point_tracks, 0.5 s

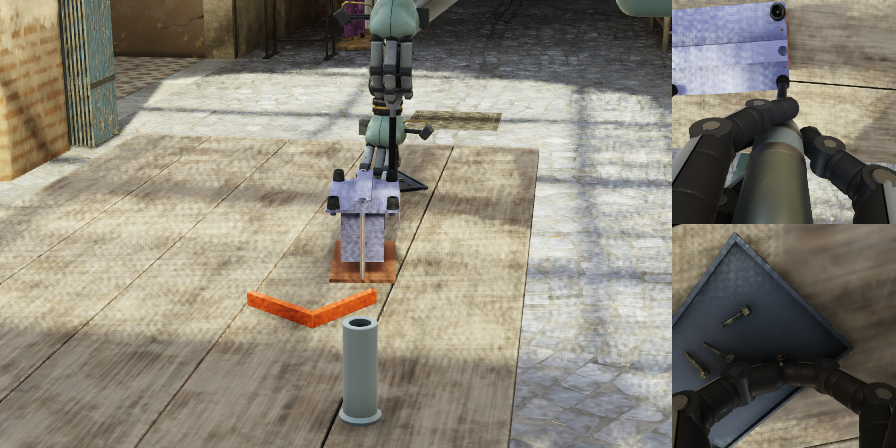R 100 -75 2186, -1 97 26, -37 24 -90, 0, tips 0 -8 128, 23 94 136, 0 5 130, -23 90 139. L 93 -214 1755, 0 96 28, 19 -27 94, 24, tips 0 18 144, 23 1 145, 0 -24 146, -23 3 143. Camera 568, -1 -96 -29
0: (386.2, 125.7, 2.155)
1: (386.6, 184.1, 2.195)
2: (383.4, 186.2, 2.177)
3: (0.000, -0.008, 0.128)
4: (0.023, 0.094, 0.136)
5: (0.000, 0.005, 0.130)
6: (-0.023, 0.090, 0.139)
10: (394.2, 13.6, 1.722)
11: (394.8, 87.4, 1.776)
12: (390.8, 91.7, 1.735)
13: (0.000, 0.018, 0.144)
14: (0.023, 0.001, 0.145)
15: (0.000, -0.024, 0.146)
16: (-0.023, 0.003, 0.143)

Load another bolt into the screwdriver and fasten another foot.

0: (386.1, 125.9, 2.154)
1: (386.7, 184.3, 2.195)
2: (383.5, 186.4, 2.177)
3: (0.000, -0.005, 0.127)
5: (0.000, 0.001, 0.128)
6: (-0.023, 0.089, 0.139)
10: (395.2, 17.0, 1.724)
11: (395.2, 91.4, 1.771)
12: (392.5, 94.3, 1.743)
13: (0.000, 0.000, 0.137)
15: (0.000, 0.002, 0.135)
16: (-0.023, 0.004, 0.143)
